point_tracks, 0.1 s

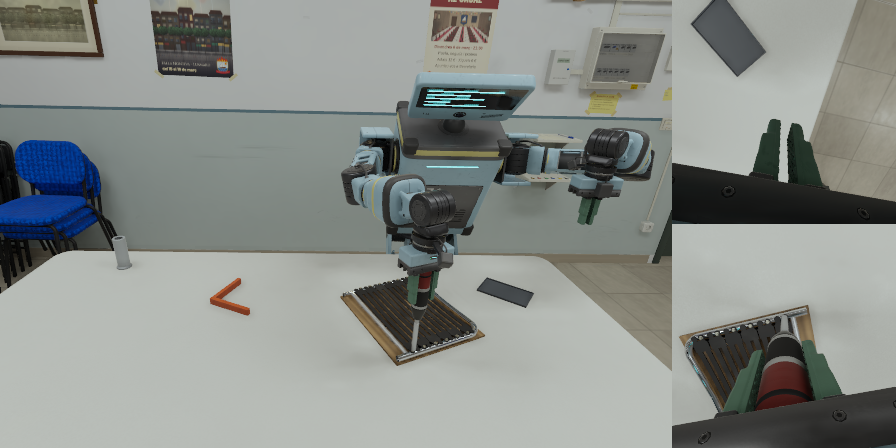R 190 160 864, -2 92 38, -91 13 -38, 37. L 683 -12 1059, -2 93 38, 100 2 3, 9. Base. Camera 654, 2 -92 -38
0: (426.2, 246.0, 0.818)
1: (430.6, 291.9, 0.875)
2: (409.5, 297.1, 0.853)
10: (596.8, 176.1, 1.013)
11: (589.8, 218.8, 1.059)
12: (579.3, 218.6, 1.058)
base: (0.000, 0.000, 0.000)

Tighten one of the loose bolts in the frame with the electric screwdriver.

0: (426.2, 246.1, 0.818)
1: (428.7, 292.3, 0.873)
2: (411.4, 296.7, 0.855)
10: (596.8, 176.1, 1.013)
11: (589.9, 218.8, 1.059)
12: (579.2, 218.6, 1.058)
